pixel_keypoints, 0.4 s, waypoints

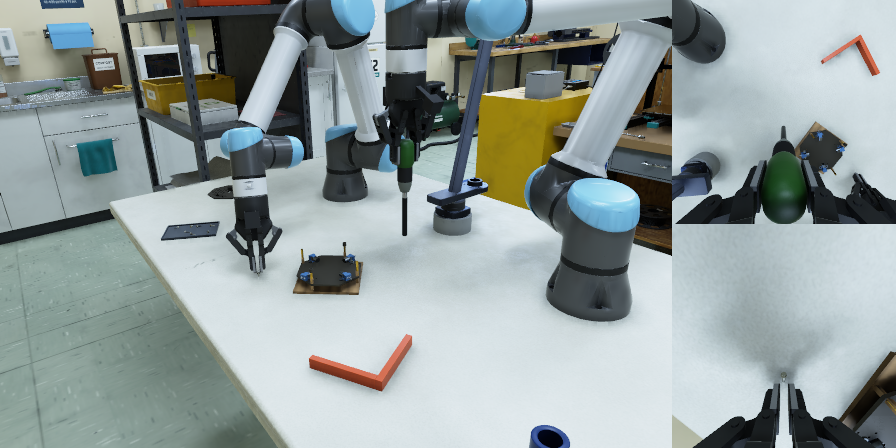R -179 85 1119, 8 99 13, 99 -10 14, 8. L 135 -143 962, 4 92 38, -88 22 -43, 36. Camera 1295, -5 -92 -38

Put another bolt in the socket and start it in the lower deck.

R417483504414562503429560504 L568294500558392502577386498
